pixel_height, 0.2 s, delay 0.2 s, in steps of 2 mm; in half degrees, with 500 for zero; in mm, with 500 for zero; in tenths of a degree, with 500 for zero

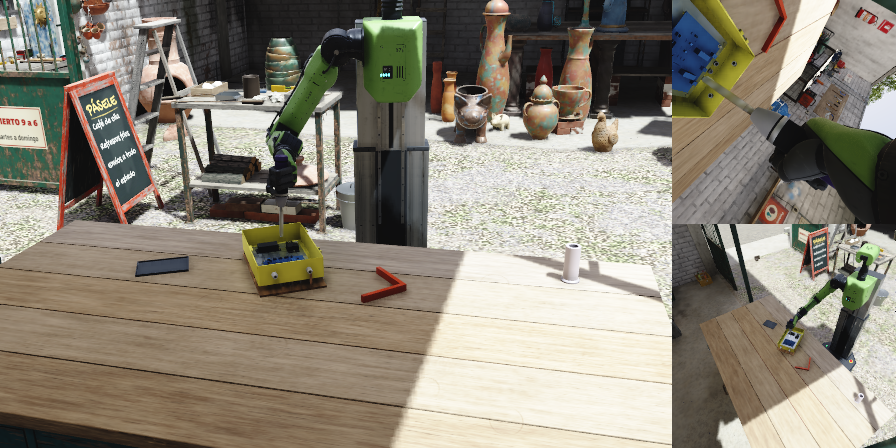R -204 557 1712, -66 8 -75, 75 16 -64, 0, tips 37 65 102, 20 35 71, 5 34 71, -10 30 66. Base. Camera 1590, -1 37 93, 100 3 0

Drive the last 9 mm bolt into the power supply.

R282197506505506495500t497507495i502507482m500508485r499510484 B500500500
